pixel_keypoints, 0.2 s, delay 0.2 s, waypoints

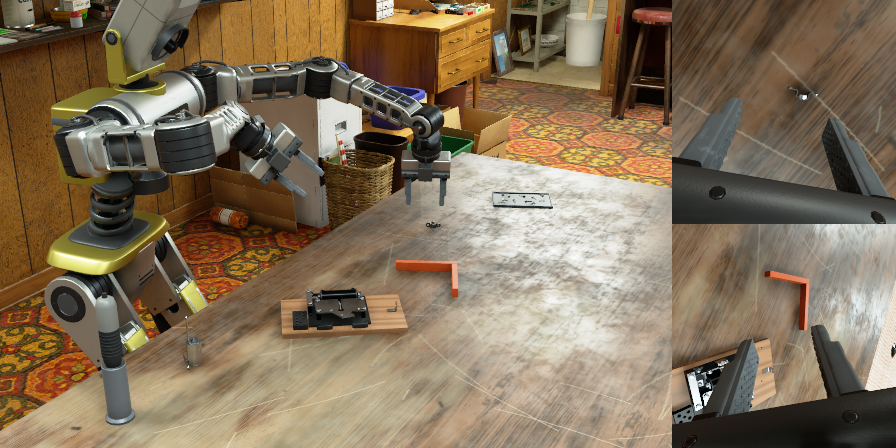R -54 -86 1811, 69 52 50, 65 -75 -12, 45. L 211 -59 2152, 4 81 58, 99 4 -12, 67. Base. Camera 853, -2 -92 -38

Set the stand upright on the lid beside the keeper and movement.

R428383500462451500482415500 L598409509615471510578471510 B499500500
